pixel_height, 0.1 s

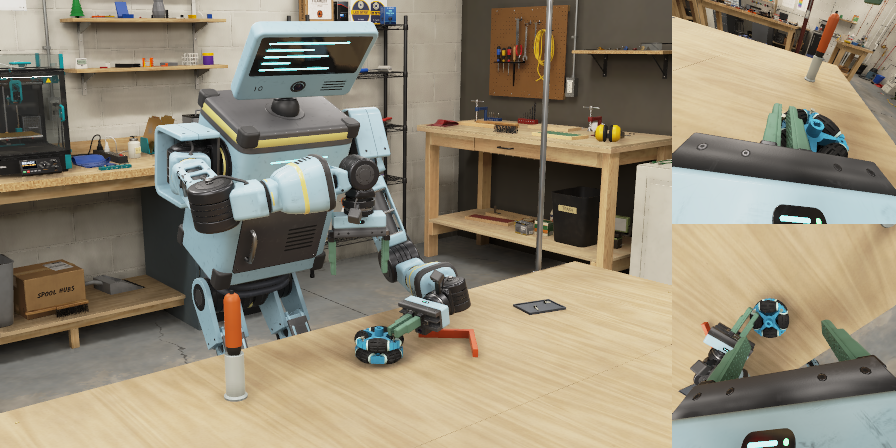R 44 483 1705, 0 100 0, -99 0 -11, 100. L 125 630 1711, -71 17 -69, -70 -1 72, 8. Base. Camera 707, 0 22 98, 100 1 0

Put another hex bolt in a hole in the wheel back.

L395329078500500500492 B500500500
